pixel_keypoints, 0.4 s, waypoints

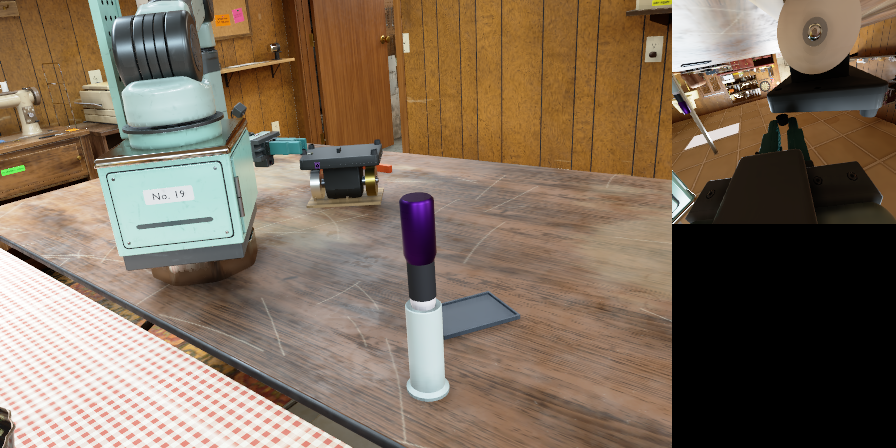R -82 -172 1251, 90 6 -42, 42 -35 84, 14. Camera 408, -10 -93 -35

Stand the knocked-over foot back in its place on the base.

R417384500458387502465382498
